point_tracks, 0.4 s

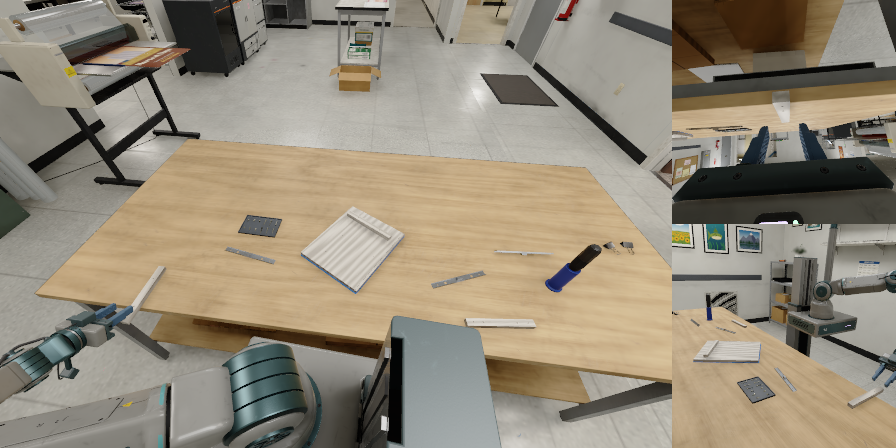R -619 245 773, 12 -26 96, -99 -10 10, 42. Base. Head -80 47. Camera 785, 0 -69 -73
0: (74.9, 336.2, 0.658)
1: (128.6, 309.9, 0.770)
2: (108.8, 307.2, 0.776)
base: (0.000, 0.000, 0.000)
head: (-1.395, 0.816)

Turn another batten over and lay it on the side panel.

0: (90.1, 290.5, 0.684)
1: (137.5, 294.6, 0.795)
2: (118.3, 292.1, 0.801)
